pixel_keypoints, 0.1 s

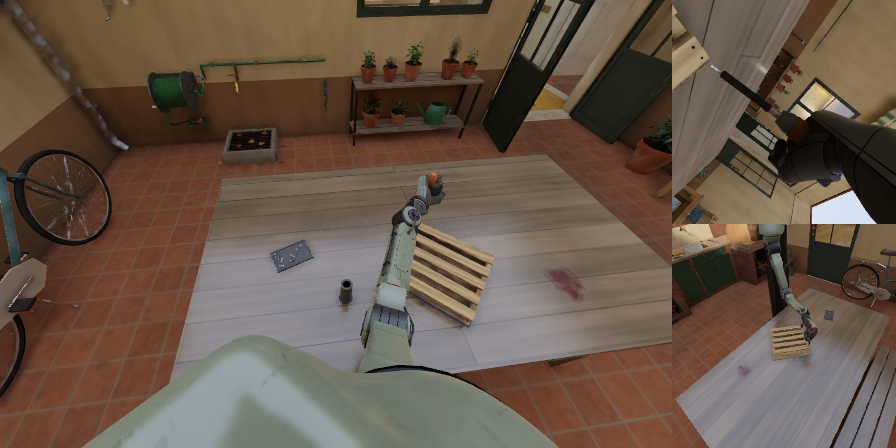R 406 -129 913, 97 -19 18, -26 -71 66, 0, tips 44 75 123, 27 48 78, 7 48 78, -13 45 70. Base. Head 50 50. Camera 845, 0 -64 -77

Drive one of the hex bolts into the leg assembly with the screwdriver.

R580454501611449502608444502t499502499i501506491m500509495r499506495 B500500500 E499500
